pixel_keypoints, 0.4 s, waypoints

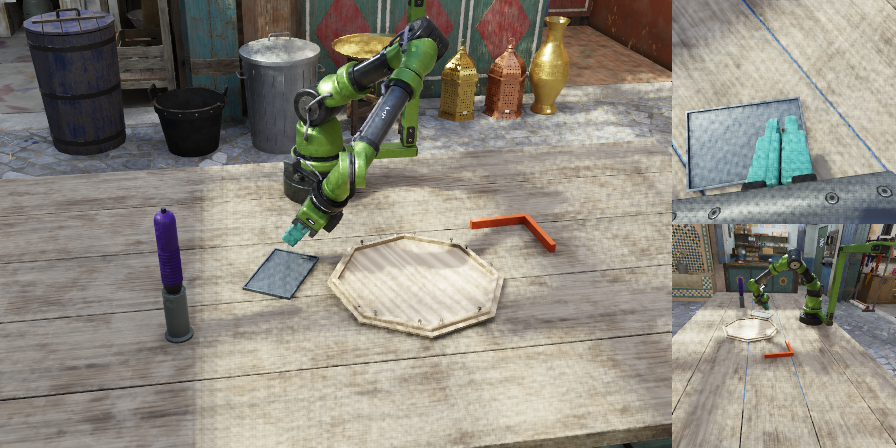R -84 23 1370, -51 53 68, 34 -60 73, 6. Camera 1527, 1 -87 -50

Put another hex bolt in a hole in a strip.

R484462454473538460475525457
